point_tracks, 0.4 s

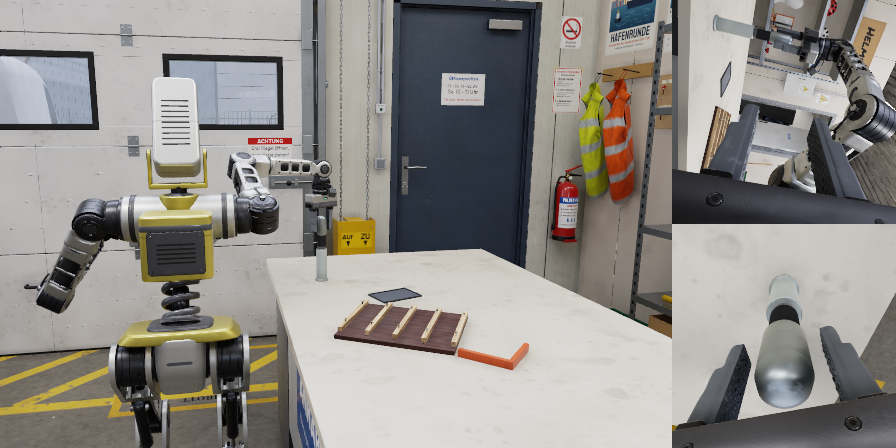R -52 11 1919, 0 98 17, -75 11 -65, 56. L -565 13 1807, 98 -3 20, 0 -98 -17, 40. Base. Camera 1301, 0 -98 -17
0: (320.2, 192.7, 1.899)
1: (328.4, 225.0, 1.944)
2: (312.0, 227.5, 1.895)
10: (128.7, 228.3, 1.783)
11: (166.0, 218.1, 1.802)
12: (166.9, 235.7, 1.812)
base: (0.000, 0.000, 0.000)

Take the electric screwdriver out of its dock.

0: (320.3, 195.8, 1.900)
1: (328.5, 228.0, 1.946)
2: (312.1, 230.6, 1.896)
10: (128.7, 228.3, 1.783)
11: (165.9, 218.1, 1.801)
12: (166.9, 235.7, 1.812)
